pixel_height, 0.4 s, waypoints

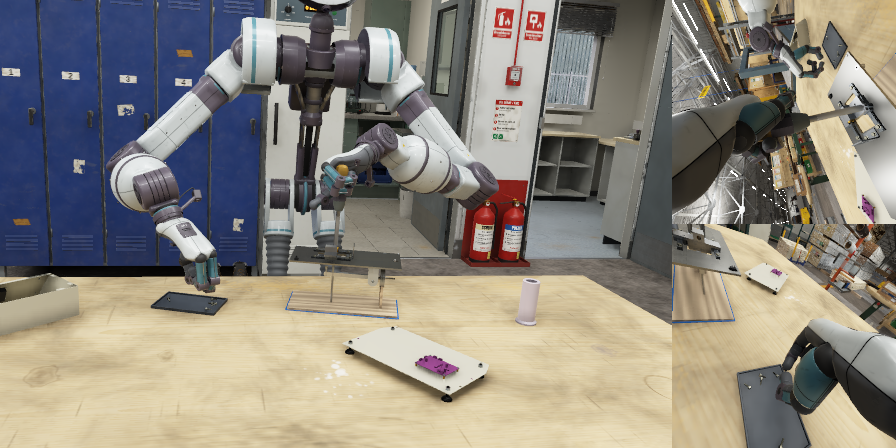R -271 485 1269, 10 99 8, 67 0 -74, 0, tips 24 46 133, 27 71 135, 9 55 93. L 44 263 1325, 20 41 -89, 96 8 25, 0, tips 85 -118 98, 31 -40 85, 7 -41 73. Base. Camera 532, 2 24 97, 100 -6 0

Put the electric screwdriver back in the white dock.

R201290047t500500500i500499500m500500499 L347196269500500500500t499500501i501499494m500495496
